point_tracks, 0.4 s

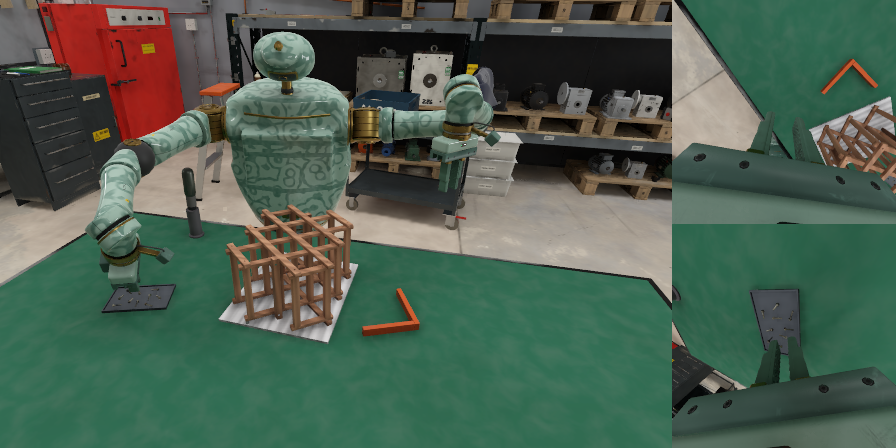R -462 136 887, -21 61 76, 22 79 -58, 13. L 275 -95 948, -2 88 47, -82 26 -51, 26. Base. Camera 628, 2 -88 -47
0: (122.5, 253.1, 0.796)
1: (134.0, 276.0, 0.897)
2: (132.8, 288.4, 0.878)
10: (455.2, 135.6, 0.892)
11: (441.0, 186.1, 0.936)
12: (453.7, 182.2, 0.960)
base: (0.000, 0.000, 0.000)

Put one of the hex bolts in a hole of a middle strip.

0: (122.4, 255.3, 0.798)
1: (135.9, 275.9, 0.902)
2: (130.3, 288.4, 0.882)
10: (455.4, 135.8, 0.892)
11: (441.1, 186.2, 0.936)
12: (453.8, 182.3, 0.960)
